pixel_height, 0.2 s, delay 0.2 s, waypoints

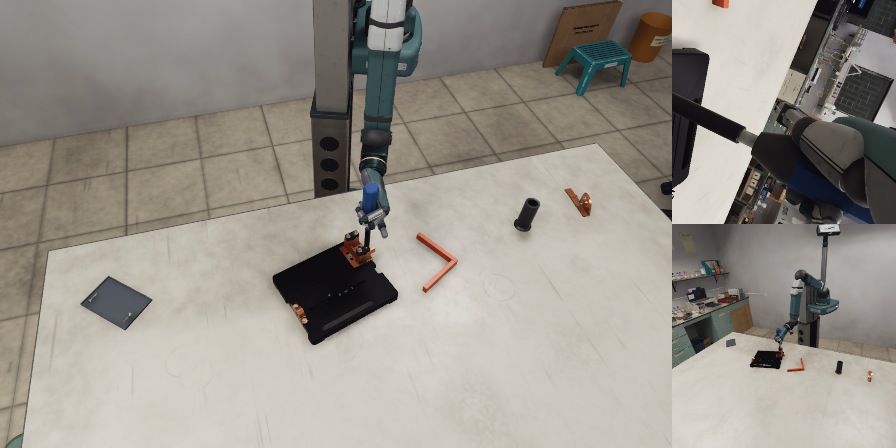R 44 853 710, -67 40 -62, 68 -1 -74, 0, tips 65 96 79, 21 36 84, 5 27 65. Base. Camera 1047, 0 76 65, 100 0 0

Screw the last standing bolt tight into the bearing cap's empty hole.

R353226194501500499500t500499501i500500490m500506493 B501500500
